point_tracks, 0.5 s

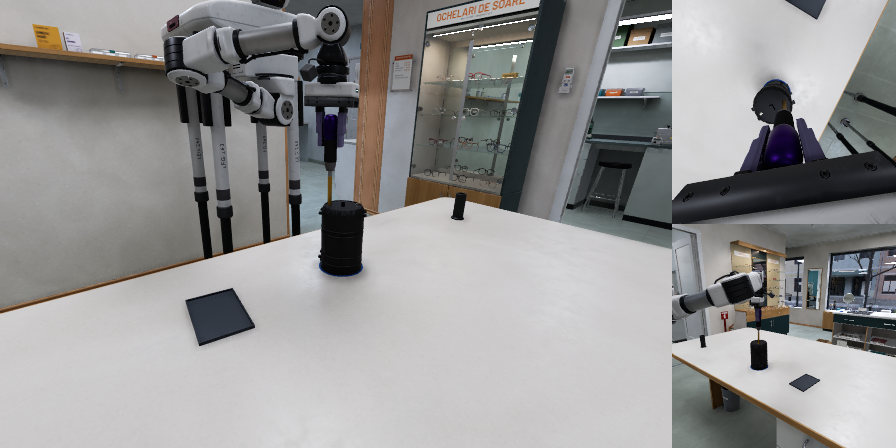R -12 -188 711, -3 94 34, -94 -14 30, 35. Base. Camera 377, 3 -94 -34
0: (331.1, 82.5, 0.671)
1: (341.2, 141.0, 0.703)
2: (318.4, 139.6, 0.719)
base: (0.000, 0.000, 0.000)

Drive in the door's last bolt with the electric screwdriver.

0: (356.8, 67.7, 0.686)
1: (358.9, 124.9, 0.710)
2: (350.2, 124.9, 0.716)
